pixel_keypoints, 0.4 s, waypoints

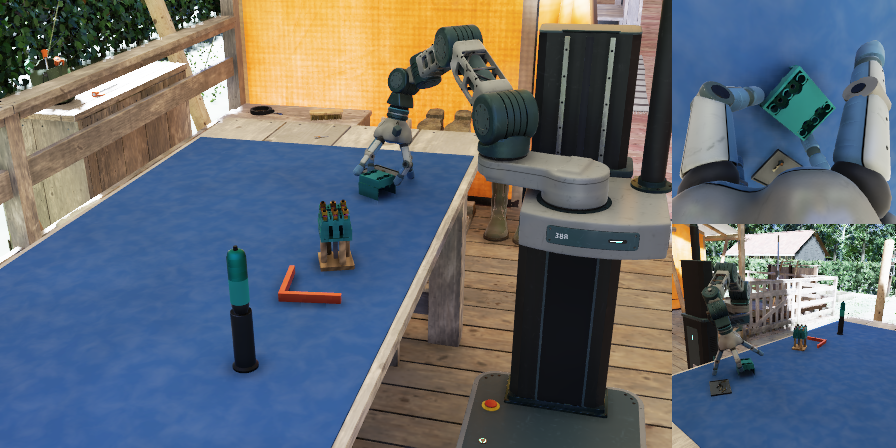R 135 -135 2252, -20 96 20, -68 -28 68, 77, tips 0 -47 157, 112 0 148, 0 49 157, -111 0 149. Base. Camera 823, -3 -92 -40

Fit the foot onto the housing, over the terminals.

R556363500563434497532419503t500489500i510500492m500510500r489500491 B500500500
